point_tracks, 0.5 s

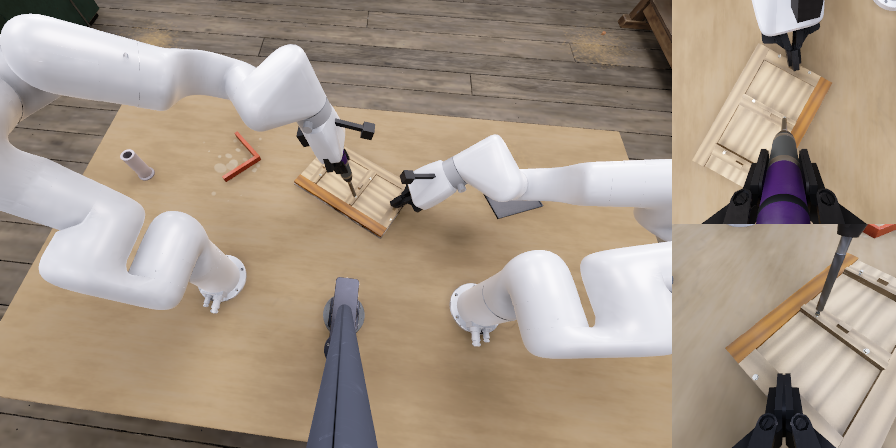R 177 -63 827, -70 39 60, -15 -90 41, 0. L 9 -154 721, 35 43 83, -12 90 -41, 29. Camera 785, 0 -41 -91
0: (438.3, 180.0, 0.755)
1: (399.8, 203.6, 0.823)
2: (398.1, 197.3, 0.831)
10: (319.2, 124.6, 0.621)
11: (337.8, 167.8, 0.711)
12: (340.0, 151.2, 0.731)

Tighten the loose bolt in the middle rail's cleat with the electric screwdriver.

0: (438.0, 180.5, 0.757)
1: (399.7, 204.1, 0.824)
2: (398.0, 197.9, 0.832)
10: (321.3, 125.8, 0.622)
11: (339.9, 163.7, 0.719)
12: (340.8, 157.0, 0.727)
